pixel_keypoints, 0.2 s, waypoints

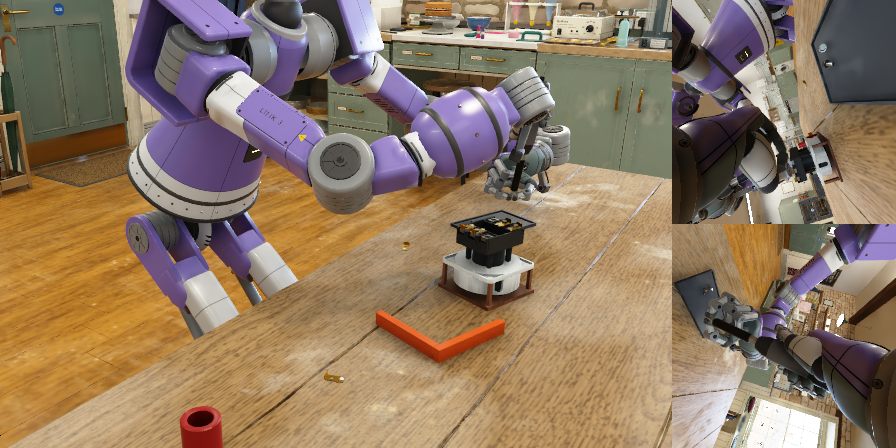R 382 -175 1180, 82 18 54, -45 -37 81, 0, tips 64 97 79, 21 36 80, 6 31 70, -11 30 66. L 323 -46 1229, -7 59 -80, 99 12 0, 0, tips 18 -41 105, 19 -54 107, 7 -45 63, -10 -43 56. Base. Camera 1254, 0 -93 -36

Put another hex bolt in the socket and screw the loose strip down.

R669321500719351500711347500t500499501i500500498m500502496r500502495 L664414501681458496670457496t504482488i504516488m500500500r500501500 B500500500
